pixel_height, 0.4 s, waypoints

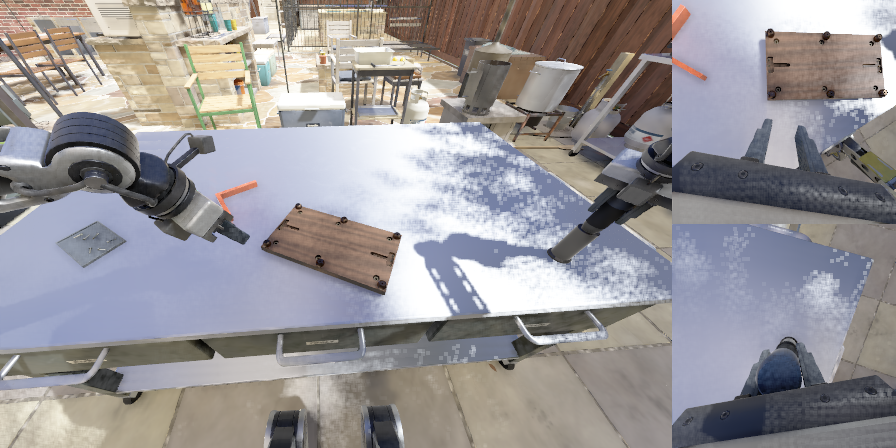R 557 304 340, 27 94 20, 58 1 -82, 34. L -185 298 278, 25 91 34, 80 0 -60, 33. Base. Head -2 45. Camera 451, 0 71 71, 100 0 0

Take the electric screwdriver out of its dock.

R620202170499500500490 L233231153 B500500500
